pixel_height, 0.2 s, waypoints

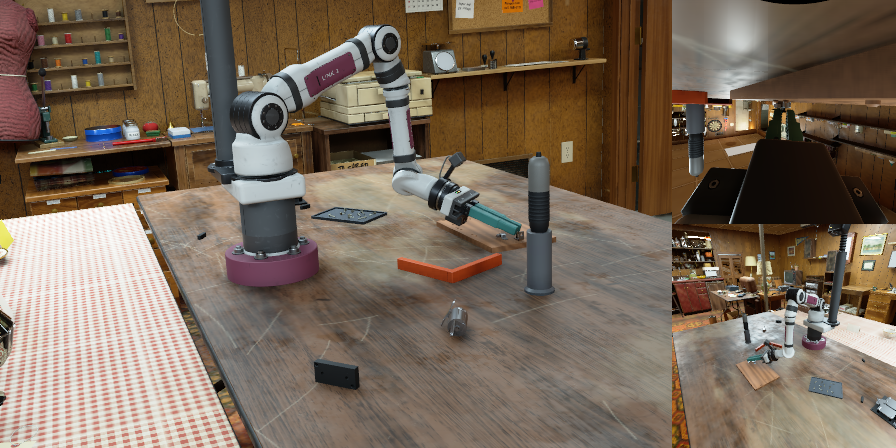R 312 416 1508, 77 34 -53, 58 -4 81, 6. Camera 450, -2 25 97, 100 7 0

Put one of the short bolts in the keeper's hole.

R511226035500500500497
